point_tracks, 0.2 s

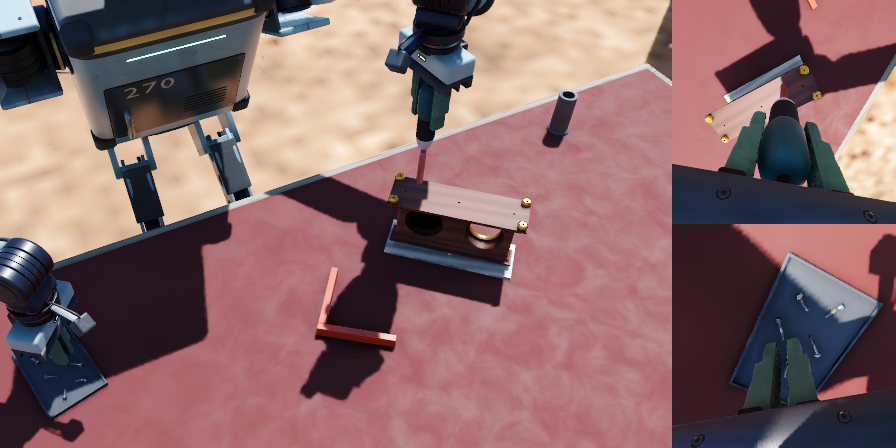R -431 203 1065, -1 67 75, -19 73 -65, 8. L 137 -164 1004, 0 67 74, -54 -62 56, 34. Base. Camera 1727, 0 -67 -74
0: (37.3, 308.4, 0.976)
1: (65.5, 344.3, 1.075)
2: (57.5, 359.6, 1.056)
10: (435.9, 42.2, 0.915)
11: (415.8, 102.9, 1.020)
12: (438.4, 122.2, 0.989)
base: (0.000, 0.000, 0.000)

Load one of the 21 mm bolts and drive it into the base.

0: (37.0, 308.4, 0.976)
1: (65.4, 344.0, 1.075)
2: (57.1, 359.8, 1.056)
10: (414.3, 51.1, 0.900)
11: (402.0, 119.0, 0.993)
12: (412.7, 124.9, 0.984)
